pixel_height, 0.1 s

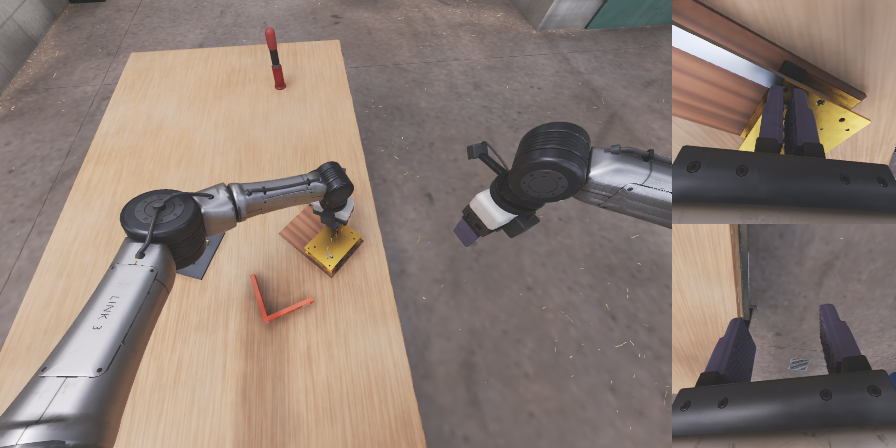R 261 424 217, 0 100 0, 90 0 43, 60. L -7 650 355, 0 100 0, 93 0 -37, 6. Base. Head 2 62. Camera 705, 0 88 47, 100 0 0

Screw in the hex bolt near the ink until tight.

R479226282500500500500 L332220056500509500505 B500500500 E499500
